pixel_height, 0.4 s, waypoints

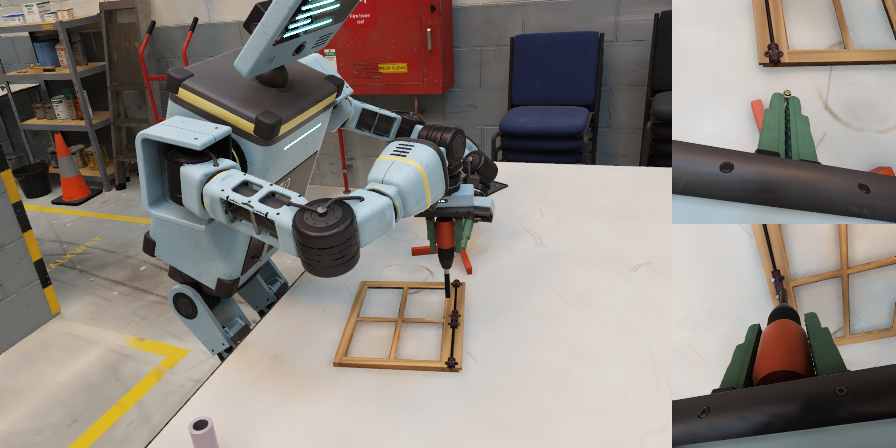R 153 560 1059, 0 100 1, -98 0 21, 38. L 224 687 1298, -36 65 -66, -88 0 48, 2. Base. Camera 755, -5 42 91, 99 11 0

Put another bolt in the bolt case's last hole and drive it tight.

R445245195500500500462 L451279055471471511501 B500500500
